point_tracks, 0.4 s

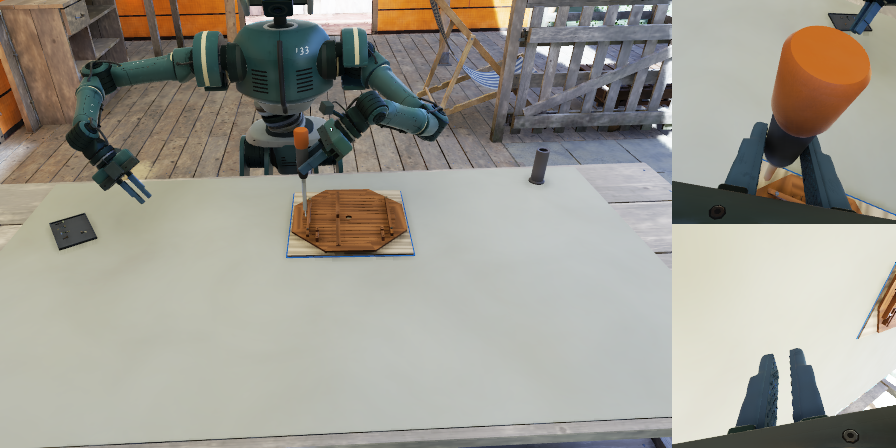R -506 -71 1358, 64 72 26, 73 -68 7, 12. L -78 -140 1226, -77 61 20, -21 -54 82, 29. Base. Camera 793, -1 -83 -55
0: (108.2, 161.7, 1.327)
1: (138.2, 200.0, 1.357)
2: (147.3, 191.8, 1.359)
10: (341.3, 131.6, 1.202)
11: (300.7, 159.5, 1.246)
12: (304.0, 168.7, 1.206)
base: (0.000, 0.000, 0.000)

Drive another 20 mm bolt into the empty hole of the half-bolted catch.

0: (83.5, 161.4, 1.320)
1: (106.0, 203.2, 1.367)
2: (115.6, 198.8, 1.360)
10: (353.3, 148.9, 1.210)
11: (313.6, 178.9, 1.242)
12: (315.2, 182.9, 1.226)
